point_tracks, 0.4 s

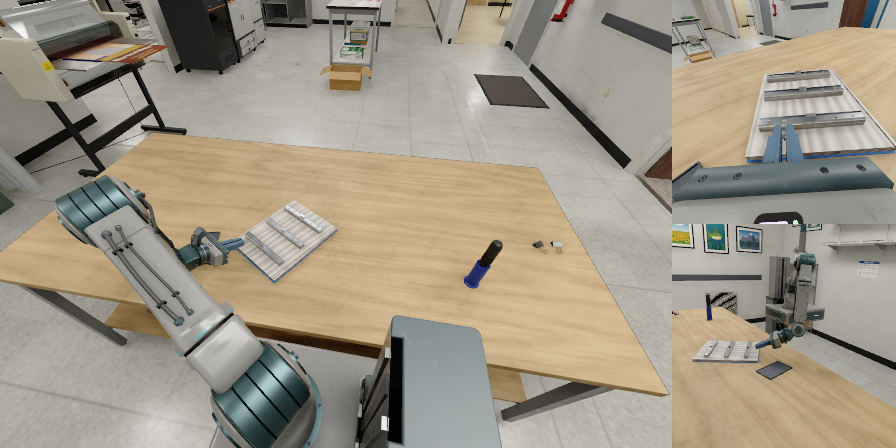R -333 63 930, 61 -21 77, 75 48 -46, 5. Base. Head -80 47. Camera 784, 0 -68 -73
0: (204.2, 251.6, 0.838)
1: (236.2, 239.5, 0.935)
2: (240.4, 243.3, 0.924)
base: (0.000, 0.000, 0.000)
head: (-1.395, 0.816)

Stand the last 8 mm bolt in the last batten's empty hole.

0: (204.7, 252.4, 0.841)
1: (236.9, 240.6, 0.937)
2: (240.3, 243.6, 0.928)
